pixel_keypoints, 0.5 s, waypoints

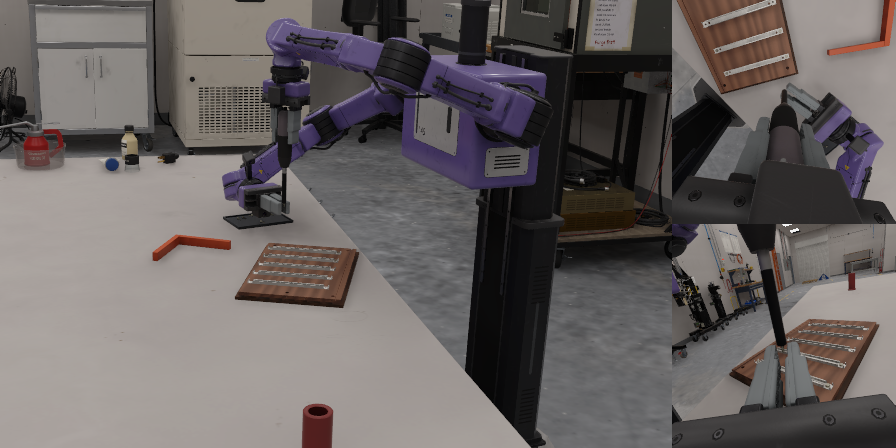R -123 -38 2063, 54 27 -80, -84 13 -52, 10. L -111 -191 2005, -4 96 29, -84 -19 50, 32. Base. Camera 667, 4 -96 -29

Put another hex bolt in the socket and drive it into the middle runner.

R412442514442472518431469517 L465298475455379474471383476 B500500500
